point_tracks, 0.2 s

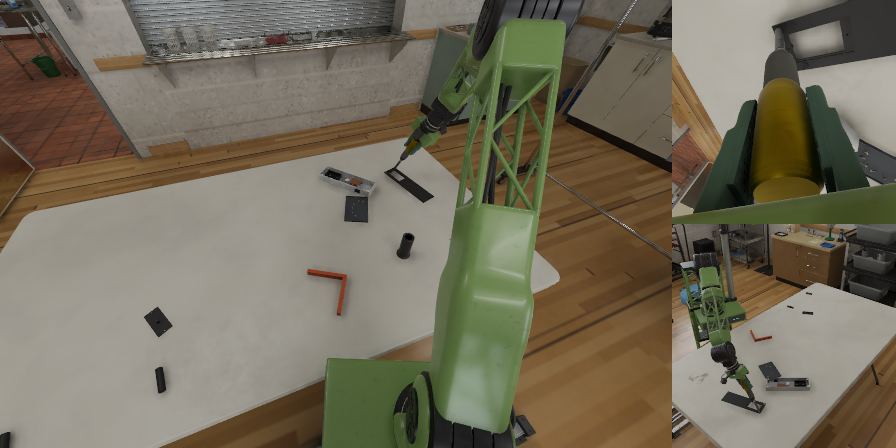R 311 -318 1085, -33 38 87, 43 87 -22, 34. Base. Head 2 48. Camera 747, 0 -67 -74
0: (425.3, 129.1, 0.981)
1: (404.4, 143.7, 1.091)
2: (410.7, 153.9, 1.079)
base: (0.000, 0.000, 0.000)
head: (0.034, 0.836)

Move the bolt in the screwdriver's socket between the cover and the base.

0: (425.8, 129.3, 0.979)
1: (406.7, 146.9, 1.085)
2: (409.0, 150.7, 1.081)
